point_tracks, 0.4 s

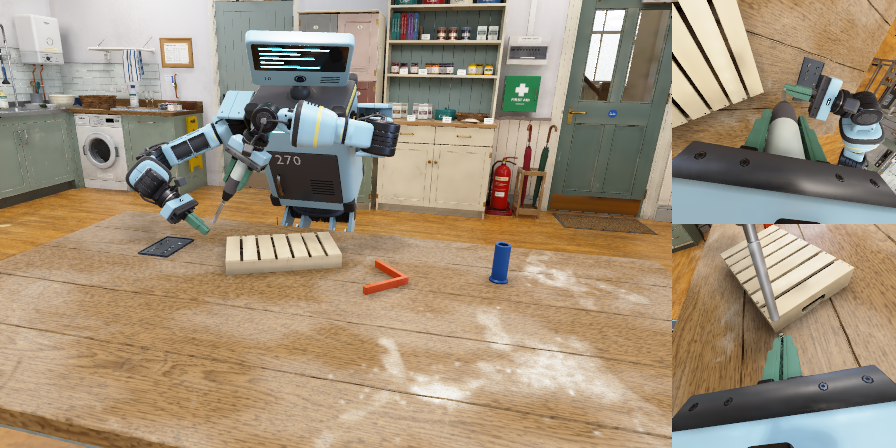R -388 17 1319, 76 65 3, -22 30 -93, 2. L -286 -118 1250, -50 78 38, -83 -55 3, 35. Base. Camera 491, 2 -95 -31
0: (172.7, 202.1, 1.315)
1: (205.7, 227.5, 1.329)
2: (202.0, 229.8, 1.308)
10: (251.3, 144.8, 1.204)
11: (224.7, 175.4, 1.251)
12: (241.1, 186.3, 1.249)
base: (0.000, 0.000, 0.000)

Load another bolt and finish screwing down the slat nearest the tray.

0: (172.3, 202.0, 1.315)
1: (205.2, 227.5, 1.328)
2: (201.8, 229.6, 1.309)
10: (249.5, 147.4, 1.207)
11: (224.3, 178.7, 1.253)
12: (237.6, 187.7, 1.252)
